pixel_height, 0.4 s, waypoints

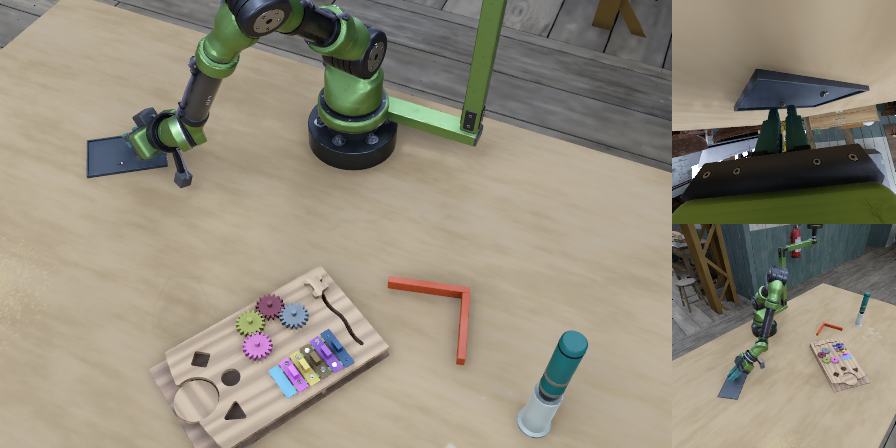R -380 966 993, -61 59 53, -65 0 -76, 12. Camera 993, 0 78 63, 100 0 0

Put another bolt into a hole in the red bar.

R135138023500500500500
